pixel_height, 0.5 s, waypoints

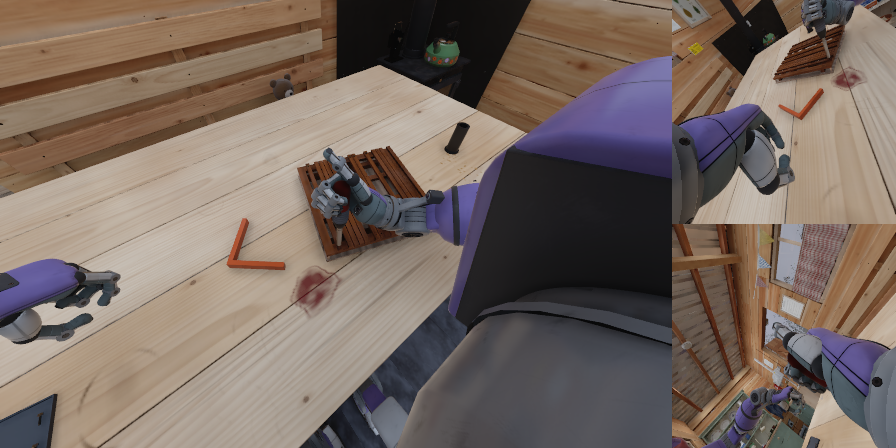R -28 258 212, -63 -34 -70, -64 -27 72, 0, tips 67 94 79, 21 35 72, 4 36 72, -11 34 67. L -355 351 86, -1 100 0, -42 -1 -91, 4, tips 18 -33 106, 18 -61 108, 6 -43 74, -10 -40 66. Base. Head -38 55. Camera 492, 0 82 57, 100 0 0

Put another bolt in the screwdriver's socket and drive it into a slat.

R316209226500500500500t497502500i501500495m500502492r500503494 L099310141500500500499t500499500i500501501m500500500r500499500 B500500500 E500500
